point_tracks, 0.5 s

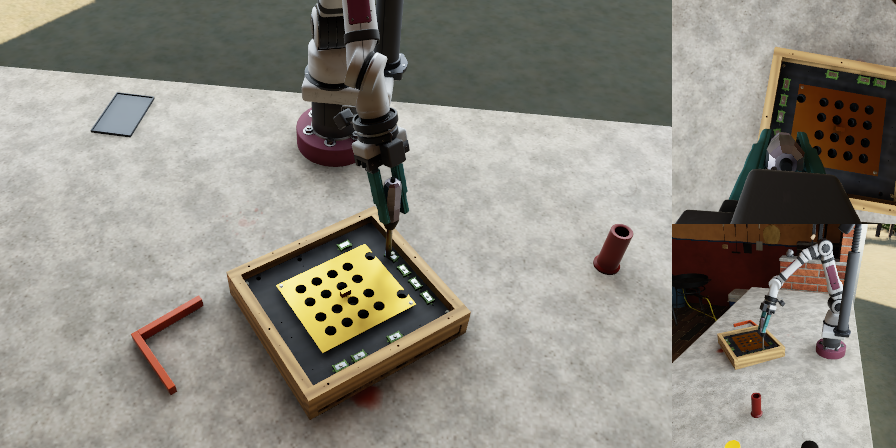R 95 -22 1099, 21 84 50, -81 44 -39, 29. Camera 966, 0 -68 -73
0: (379.6, 144.9, 1.038)
1: (403.9, 203.5, 1.108)
2: (380.9, 216.4, 1.089)

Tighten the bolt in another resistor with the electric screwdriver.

0: (380.2, 144.4, 1.037)
1: (397.9, 206.9, 1.102)
2: (388.5, 212.1, 1.094)
